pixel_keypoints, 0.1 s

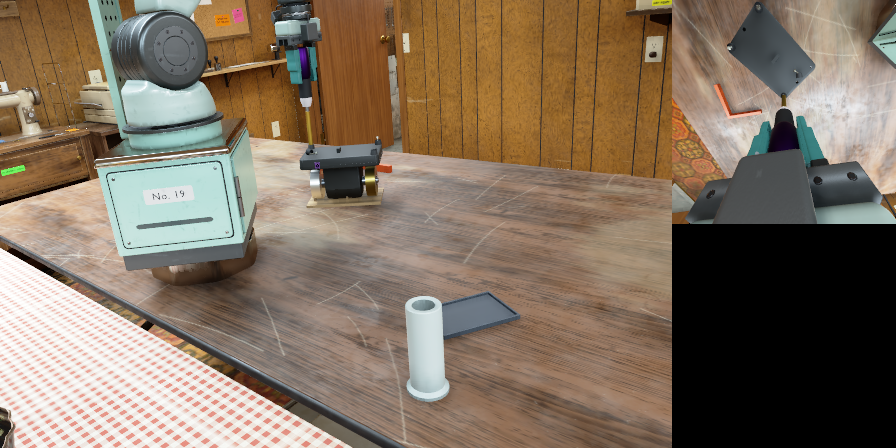R -73 -334 1285, 10 93 35, -70 32 -64, 35. Camera 408, -10 -93 -35

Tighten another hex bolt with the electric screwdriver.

R461200501470281492464284510
